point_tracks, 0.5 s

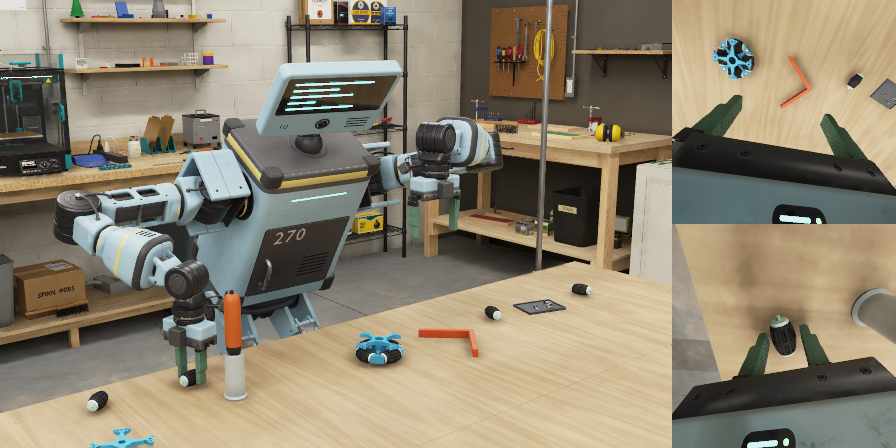R -302 316 1720, 1 98 22, 81 12 -57, 44. L 225 11 1879, 1 97 22, 80 -14 58, 110. Base. Camera 707, -1 -98 -22
0: (188.1, 319.4, 1.693)
1: (180.1, 370.4, 1.738)
2: (201.7, 377.3, 1.702)
10: (434.2, 175.9, 1.852)
11: (453.6, 223.6, 1.917)
12: (412.0, 231.8, 1.841)
base: (0.000, 0.000, 0.000)

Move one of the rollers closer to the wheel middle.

0: (187.6, 319.5, 1.693)
1: (186.9, 372.8, 1.725)
2: (193.8, 374.9, 1.714)
